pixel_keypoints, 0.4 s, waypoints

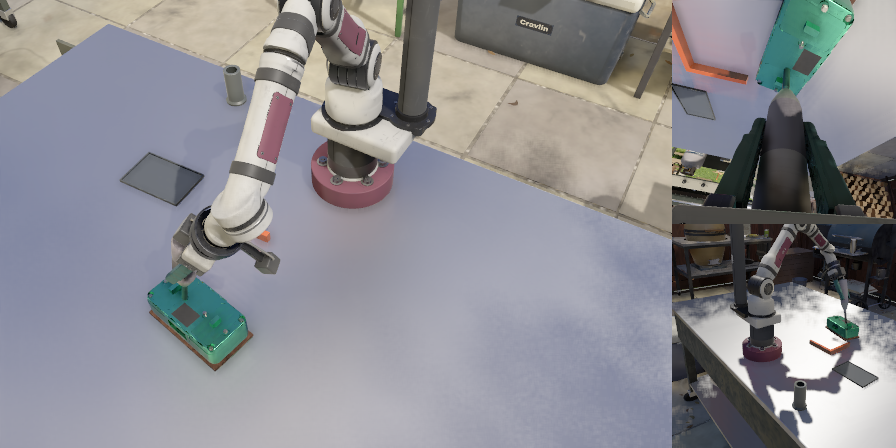R -231 60 929, -50 31 81, -37 77 -52, 38. Camera 936, -1 -64 -77

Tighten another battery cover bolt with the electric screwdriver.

R387549500362551494346590501
